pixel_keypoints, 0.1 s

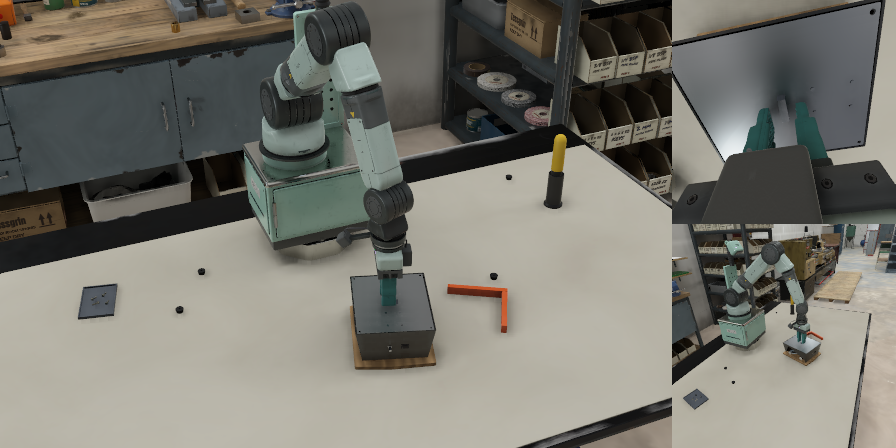R 106 144 1778, 3 84 54, 4 54 -84, 26. Camera 1198, -3 -84 -54

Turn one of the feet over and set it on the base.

R557516497553578498555601496
